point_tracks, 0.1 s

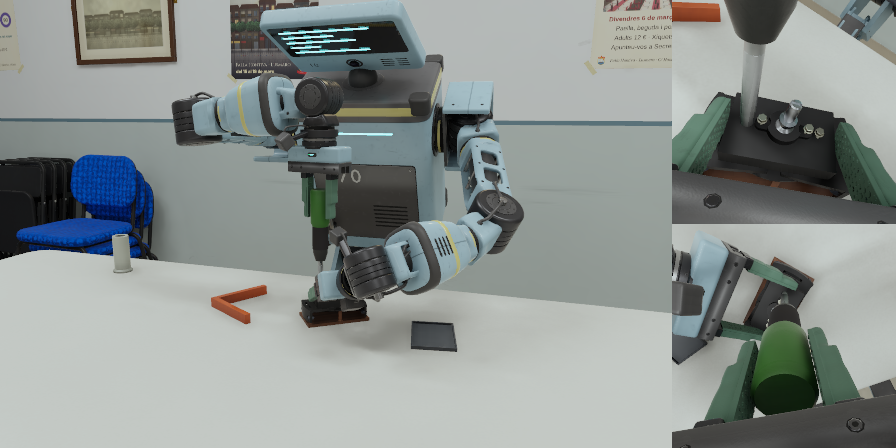R -31 -24 1018, 0 98 19, -86 -10 51, 37. L -3 134 1055, -27 28 92, 95 -6 30, 79. Base. Camera 397, 0 -98 -20
0: (318.5, 145.7, 0.995)
1: (331.6, 211.6, 1.004)
2: (306.0, 208.9, 1.033)
10: (352.2, 280.9, 0.945)
11: (357.5, 289.7, 1.070)
12: (308.9, 294.7, 1.041)
base: (0.000, 0.000, 0.000)

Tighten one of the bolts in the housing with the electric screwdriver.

0: (318.5, 148.2, 0.995)
1: (322.8, 213.2, 1.014)
2: (313.8, 212.1, 1.024)
10: (352.5, 283.5, 0.946)
11: (354.3, 292.9, 1.069)
12: (313.0, 297.3, 1.044)
